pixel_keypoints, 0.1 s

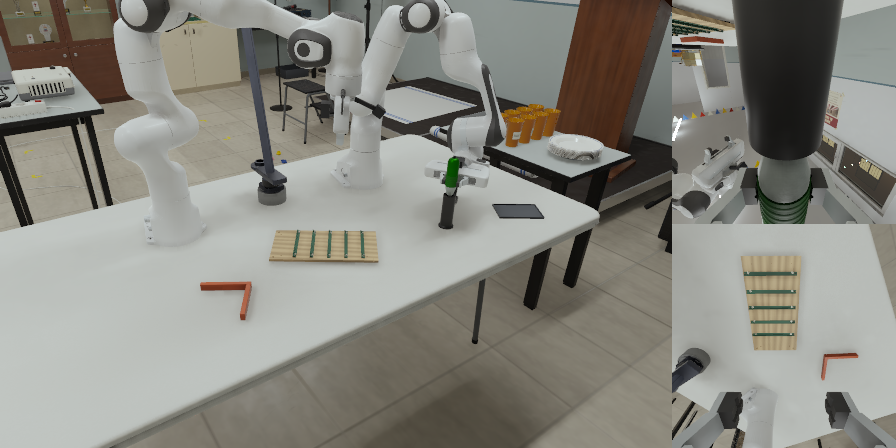R 11 -229 1256, -6 87 49, -2 49 -87, 64. L 355 -129 1511, -45 47 -76, 89 23 -38, 36. Camera 786, 0 -87 -49

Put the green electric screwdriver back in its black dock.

R506295500504358500503374500 L623416501620440503606436500
